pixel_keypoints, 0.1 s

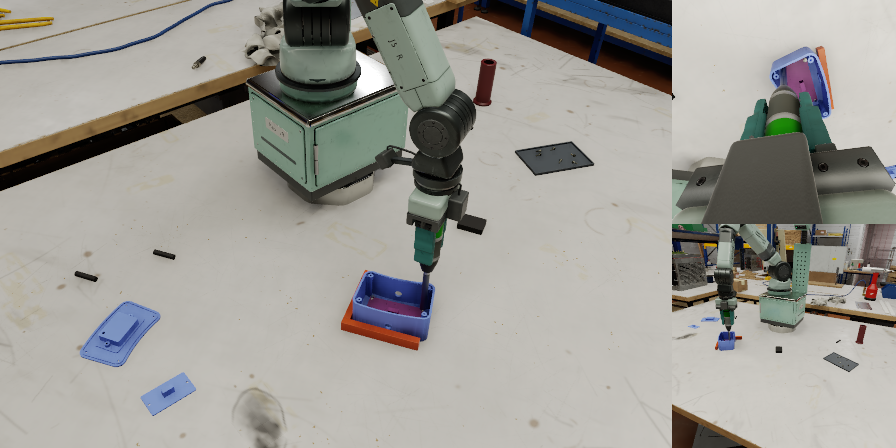R 145 37 976, 1 77 64, -46 57 -68, 35. Camera 816, 0 -76 -65

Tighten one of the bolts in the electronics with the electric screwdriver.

R598446504593530493588542517
